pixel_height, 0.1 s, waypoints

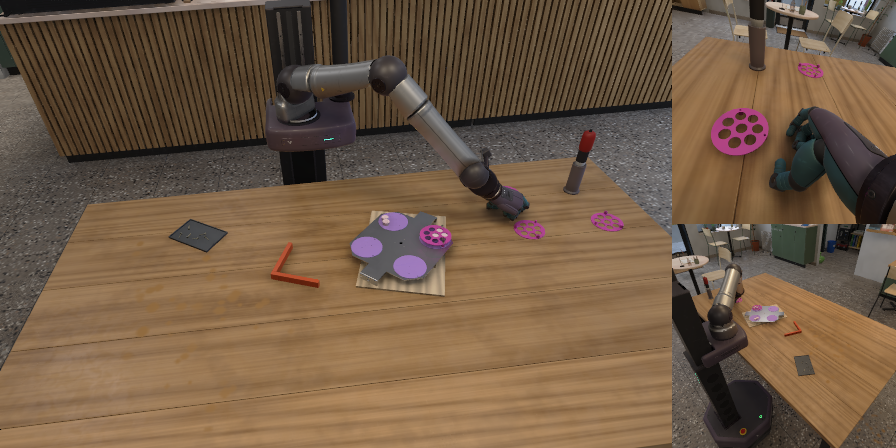R 478 880 1137, 11 90 41, 97 0 -25, 24, tips 16 20 106, 16 75 108, 7 43 74, -10 40 66, -22 40 59. Base. Camera 877, -3 62 78, 100 4 0

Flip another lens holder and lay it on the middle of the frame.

R505206012500500500501t500500500i500499500m500501499r500501499l500500499 B500500500
